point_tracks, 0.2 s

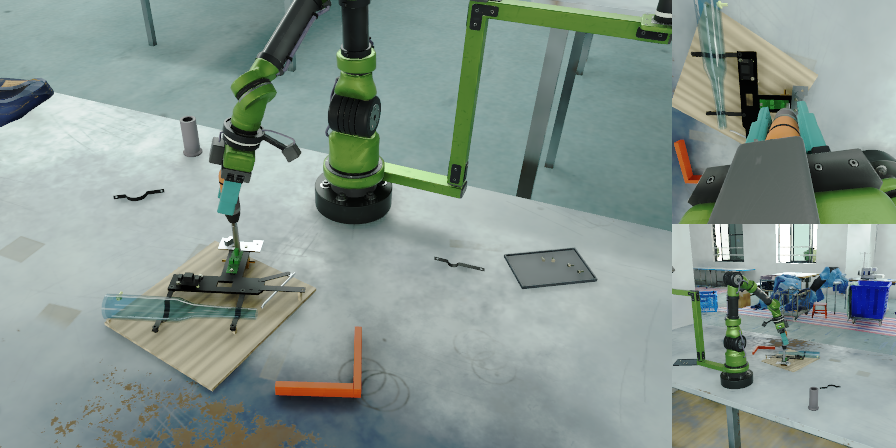R -196 -43 1112, -30 78 55, -13 -60 79, 35. Camera 787, 0 -80 -60
0: (239.8, 141.9, 1.046)
1: (225.4, 208.2, 1.090)
2: (225.8, 190.6, 1.134)

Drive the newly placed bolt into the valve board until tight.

0: (240.1, 143.6, 1.049)
1: (225.8, 203.8, 1.107)
2: (225.9, 197.4, 1.123)
